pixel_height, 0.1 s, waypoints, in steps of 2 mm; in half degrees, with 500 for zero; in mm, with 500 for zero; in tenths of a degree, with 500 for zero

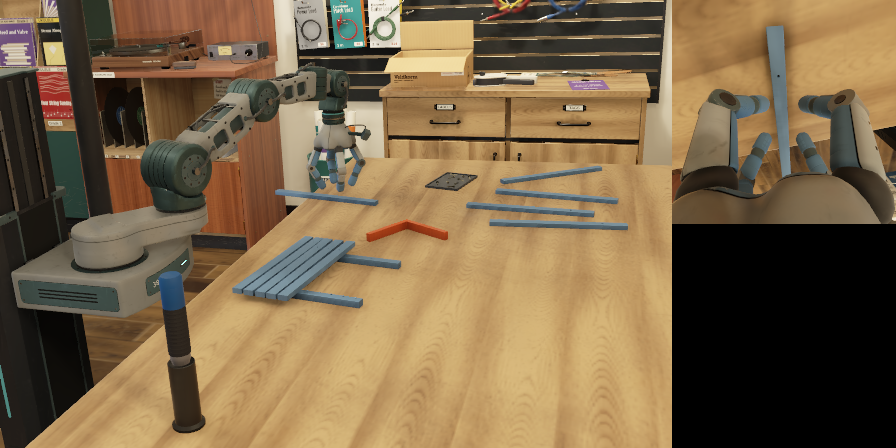R -28 585 2062, 0 100 0, -98 0 -22, 59, tips 0 -39 157, 39 0 157, 0 39 157, -39 0 157. Base. Camera 1400, -2 32 95, 100 5 0

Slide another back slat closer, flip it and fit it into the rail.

R336181407500498500499t500499500i500500500m500500500r499500500 B500500500
